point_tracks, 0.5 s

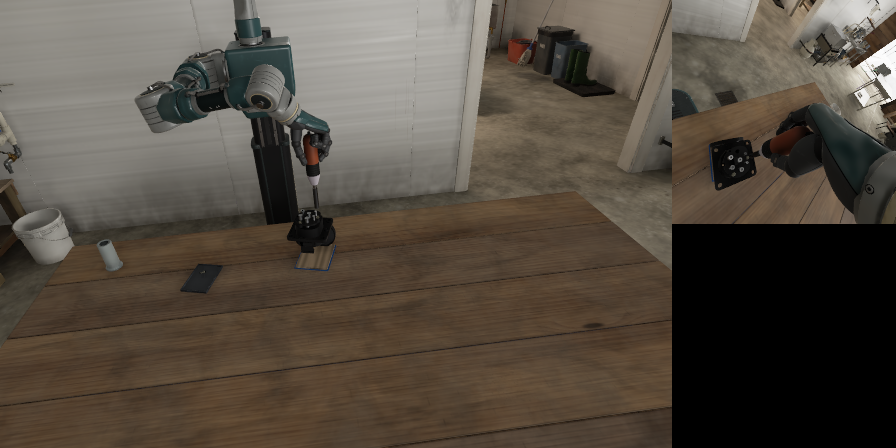R -61 -164 1019, 6 83 56, 79 -38 48, 26, tips 16 26 124, 24 67 125, 6 67 125, -10 43 56, -22 42 51. Base. Camera 761, -6 -83 -56
0: (305.6, 109.0, 0.953)
1: (302.9, 159.5, 1.008)
2: (318.0, 153.8, 1.030)
3: (0.016, 0.026, 0.124)
4: (0.024, 0.067, 0.125)
5: (0.006, 0.067, 0.125)
6: (-0.010, 0.043, 0.056)
7: (-0.022, 0.042, 0.051)
base: (0.000, 0.000, 0.000)

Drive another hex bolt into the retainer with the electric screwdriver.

0: (304.9, 101.3, 0.943)
1: (304.7, 151.9, 1.002)
2: (315.2, 148.1, 1.017)
3: (0.017, 0.056, 0.113)
4: (0.022, 0.052, 0.120)
5: (0.005, 0.052, 0.118)
6: (-0.011, 0.043, 0.056)
7: (-0.021, 0.042, 0.051)
